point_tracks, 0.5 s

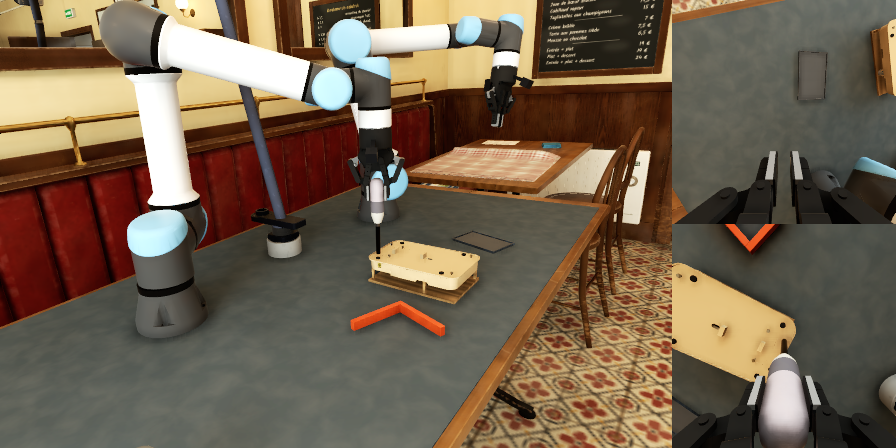R 97 -80 1085, 5 95 31, -98 -1 20, 33. L 495 -323 1395, -10 99 12, -80 -1 -59, 11. Camera 1257, -6 -95 -32
0: (374.5, 138.6, 1.047)
1: (387.1, 189.3, 1.079)
2: (364.8, 189.4, 1.090)
10: (502.2, 77.1, 1.381)
11: (493.5, 116.6, 1.385)
12: (499.6, 118.1, 1.404)

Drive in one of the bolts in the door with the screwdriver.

0: (374.4, 140.9, 1.046)
1: (385.0, 191.3, 1.082)
2: (366.8, 191.4, 1.090)
10: (502.3, 77.2, 1.381)
11: (493.6, 116.6, 1.385)
12: (499.6, 118.2, 1.404)
